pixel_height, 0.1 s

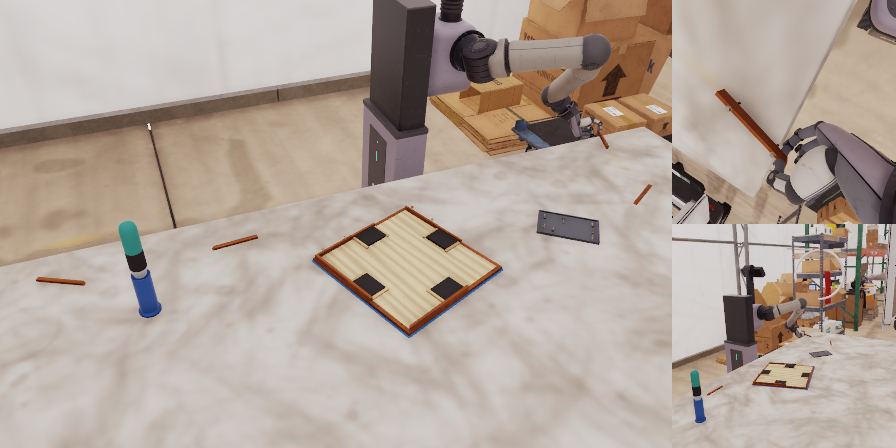R 836 902 1645, 99 4 -13, -4 100 1, 0, tips 16 31 90, 17 48 91, 5 38 53, -9 36 47. Base. Camera 914, 0 61 79, 100 0 0

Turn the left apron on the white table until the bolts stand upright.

R601130011t501508496i501491495m500499501r500499500 B500500500
